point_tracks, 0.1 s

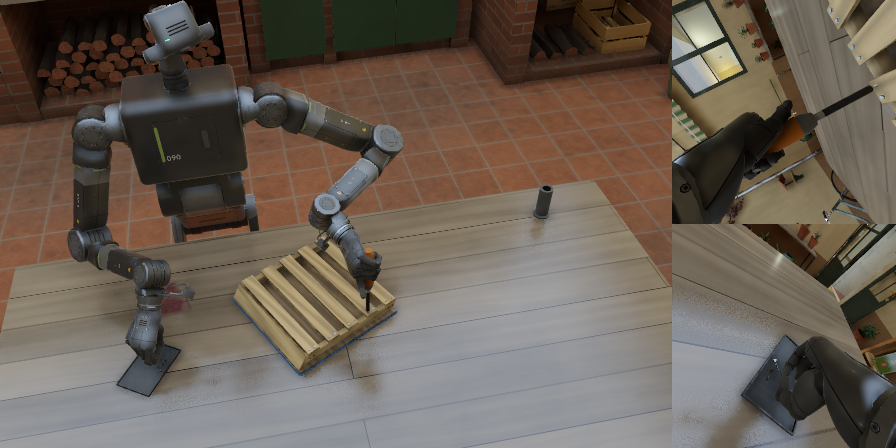R -452 337 1716, 4 73 68, -24 67 -71, 0, tips 17 41 106, 19 52 108, 7 45 63, -10 43 56, -22 42 51. L 127 120 1634, 94 33 5, 22 -73 65, 0, tips 66 -96 79, 22 -30 71, 6 -28 60, -11 -27 53, -28 -39 68. Base. Camera 1415, -4 -73 -68
0: (145.1, 326.4, 1.635)
1: (157.8, 353.2, 1.723)
2: (154.5, 359.6, 1.709)
3: (0.017, 0.041, 0.106)
4: (0.019, 0.052, 0.108)
5: (0.007, 0.045, 0.063)
6: (-0.010, 0.043, 0.056)
7: (-0.022, 0.042, 0.051)
10: (340.9, 256.6, 1.628)
11: (388.6, 269.7, 1.641)
12: (387.2, 276.2, 1.628)
13: (0.066, -0.096, 0.079)
14: (0.022, -0.030, 0.071)
15: (0.006, -0.028, 0.060)
16: (-0.011, -0.027, 0.053)
17: (-0.028, -0.039, 0.068)
base: (0.000, 0.000, 0.000)

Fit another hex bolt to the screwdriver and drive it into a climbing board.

0: (145.0, 326.3, 1.635)
1: (157.8, 353.2, 1.723)
2: (154.4, 359.6, 1.709)
3: (0.018, 0.047, 0.103)
4: (0.020, 0.046, 0.104)
6: (-0.010, 0.044, 0.056)
7: (-0.021, 0.042, 0.051)
10: (340.8, 256.5, 1.628)
11: (388.4, 269.7, 1.641)
12: (387.0, 276.2, 1.628)
13: (0.064, -0.095, 0.080)
14: (0.022, -0.029, 0.067)
15: (0.006, -0.031, 0.059)
16: (-0.011, -0.028, 0.051)
17: (-0.028, -0.040, 0.067)
